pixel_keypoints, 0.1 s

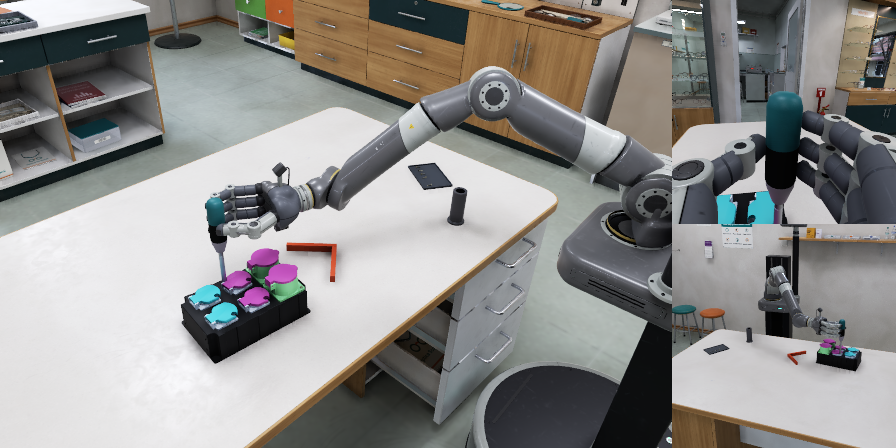R -240 -5 1187, -87 28 -42, -50 -50 71, 30, tips 0 -29 175, 30 24 178, 0 24 178, -30 24 178. Base. Camera 915, 1 -82 -57

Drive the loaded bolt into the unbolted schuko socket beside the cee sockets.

R436473499387503504382490495t500524491i500486495m500486495r500488497
